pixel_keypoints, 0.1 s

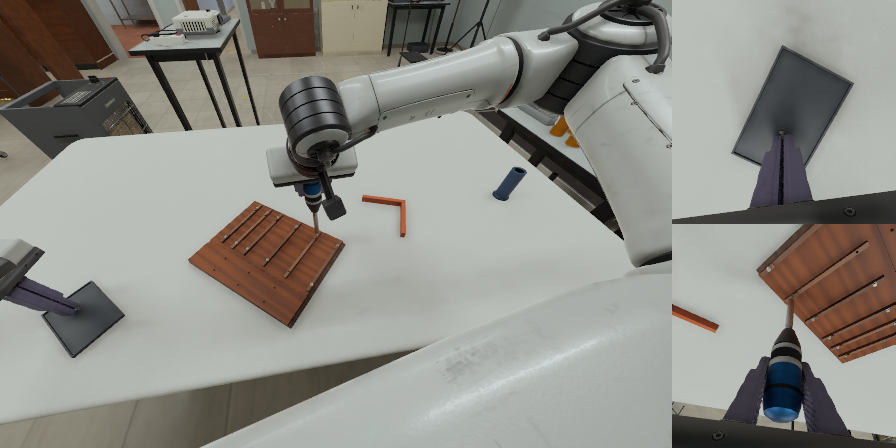R -52 -77 485, -12 11 99, -98 17 -14, 37. L -574 180 478, 0 64 77, 5 77 -64, 2. Base. Head -20 50. Camera 499, 0 -64 -77

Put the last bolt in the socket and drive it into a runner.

R476417503486445501464449503 L163584485226627493232616484 B500500500
